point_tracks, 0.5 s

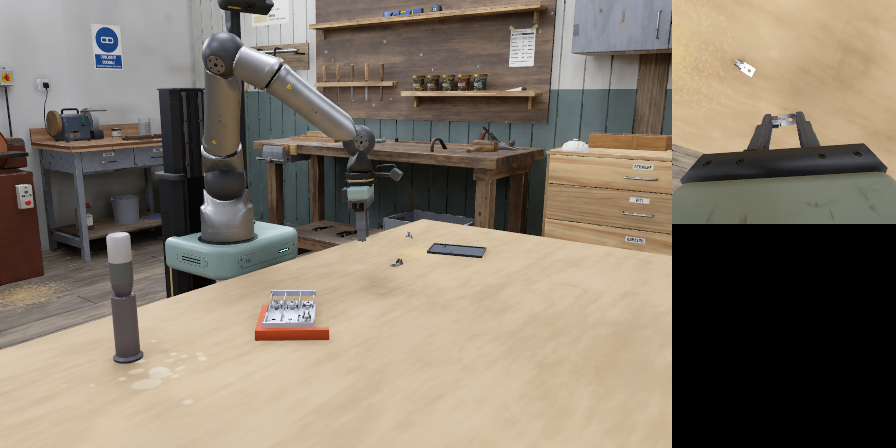R 66 24 1445, 5 98 20, -20 21 -96, 34. Base. Camera 430, 0 -98 -22
0: (359.8, 184.0, 1.420)
1: (363.8, 230.6, 1.470)
2: (360.4, 235.6, 1.419)
base: (0.000, 0.000, 0.000)

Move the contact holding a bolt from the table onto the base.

0: (359.7, 169.4, 1.411)
1: (363.5, 216.8, 1.461)
2: (360.2, 221.3, 1.411)
